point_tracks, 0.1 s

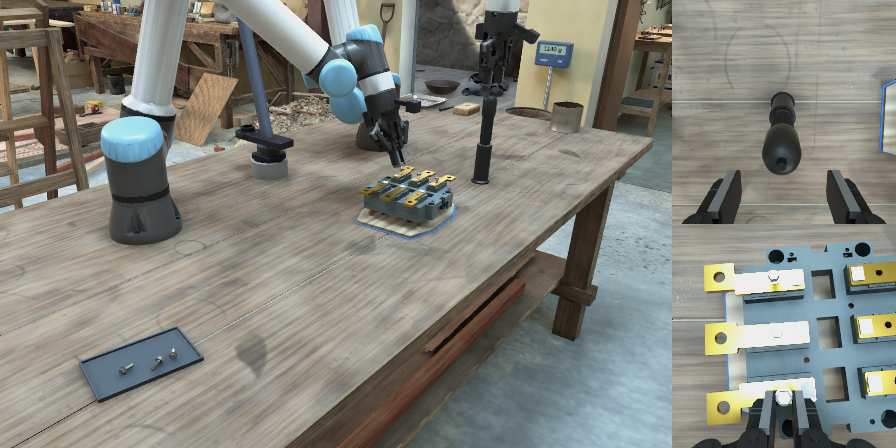R 143 -160 1297, 29 94 17, -65 32 -69, 11. L 387 -365 1365, -1 91 42, -65 31 -69, 56. Camera 520, 1 -91 -42
0: (381.9, 104.6, 1.277)
1: (399.9, 153.2, 1.308)
2: (392.3, 156.4, 1.287)
10: (499.0, 23.1, 1.314)
11: (485.3, 76.8, 1.338)
12: (499.3, 72.8, 1.391)

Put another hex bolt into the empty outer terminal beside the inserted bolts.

0: (381.8, 106.1, 1.280)
1: (398.9, 154.9, 1.309)
2: (392.3, 157.6, 1.290)
